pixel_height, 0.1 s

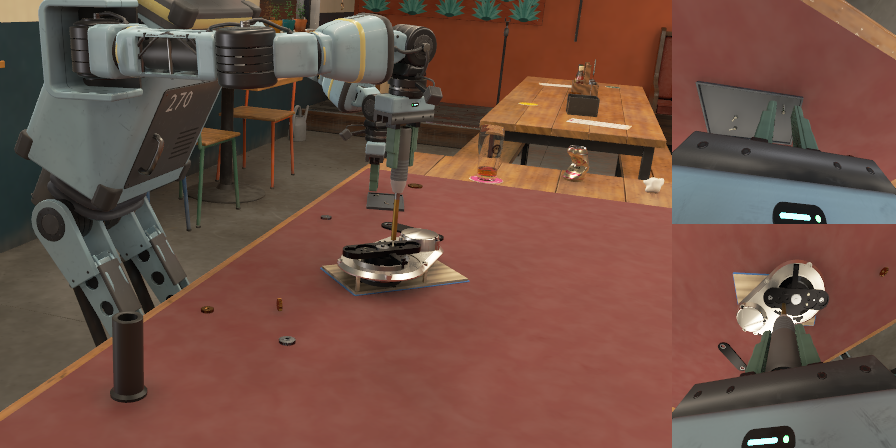R 137 299 1425, 0 100 1, -75 0 -66, 31. L 132 498 2036, 0 100 0, 13 0 99, 22. Base. Camera 532, 2 29 96, 100 -6 0

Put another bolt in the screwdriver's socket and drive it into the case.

R399158236500500500469 L373184034 B500500500
